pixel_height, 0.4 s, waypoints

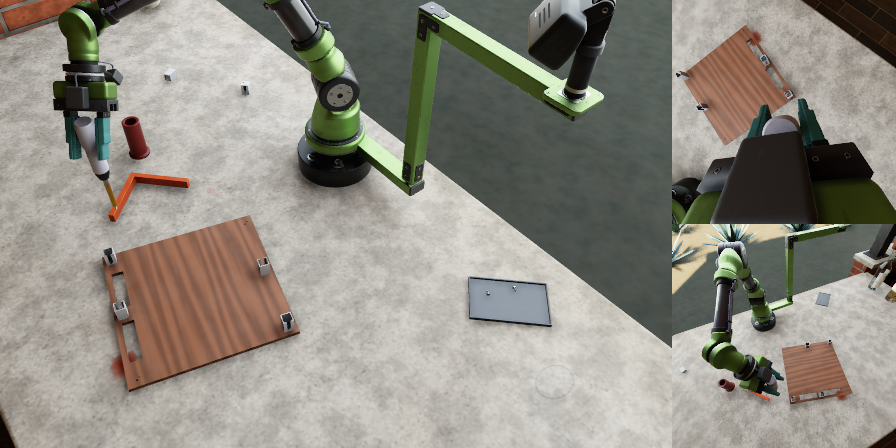R -439 735 845, -3 82 -57, -100 0 6, 39. Camera 970, 0 74 68, 100 0 0

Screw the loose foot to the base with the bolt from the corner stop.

R076184227499498500461
